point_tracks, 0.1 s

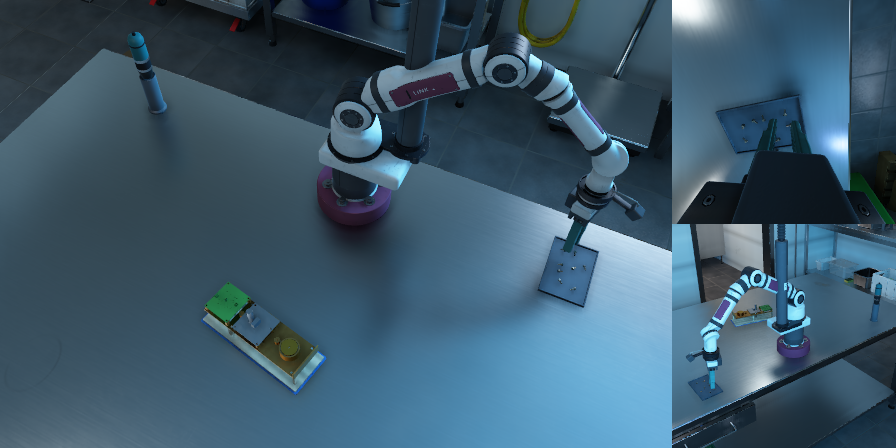R 500 39 1301, 1 65 76, 69 -56 47, 20. Camera 1128, 0 -58 -82
0: (588.4, 203.1, 1.209)
1: (566.5, 246.7, 1.291)
2: (576.0, 235.9, 1.310)

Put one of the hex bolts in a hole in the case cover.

0: (587.9, 203.3, 1.212)
1: (567.1, 247.6, 1.292)
2: (574.8, 235.9, 1.313)
